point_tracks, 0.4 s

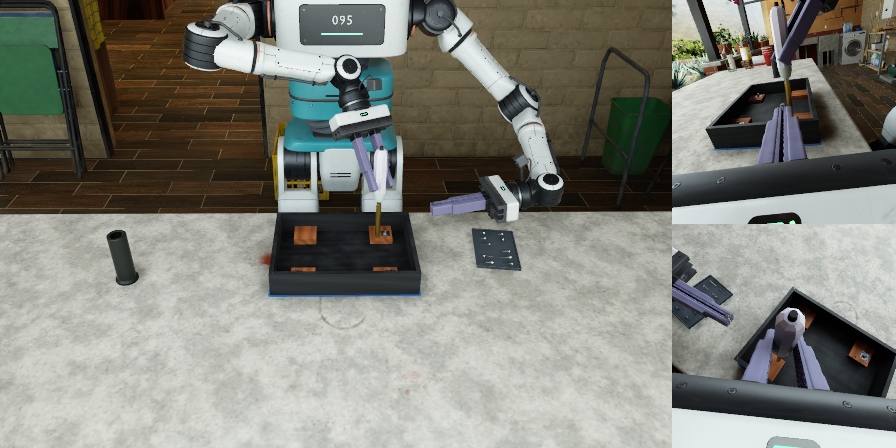R 97 -87 1237, 30 95 -5, -88 26 -39, 28. L 226 -35 1280, -99 16 -3, -12 -55 83, 2. Base. Camera 781, 0 -83 -56
0: (363.0, 130.7, 1.243)
1: (389.1, 180.4, 1.246)
2: (370.2, 185.5, 1.227)
10: (487.7, 198.9, 1.284)
11: (434.1, 205.0, 1.289)
12: (436.7, 210.1, 1.271)
base: (0.000, 0.000, 0.000)

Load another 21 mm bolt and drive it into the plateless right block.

0: (362.6, 133.7, 1.247)
1: (383.1, 184.8, 1.245)
2: (375.1, 187.0, 1.237)
10: (479.9, 200.2, 1.283)
11: (426.5, 205.5, 1.286)
12: (428.8, 210.3, 1.270)
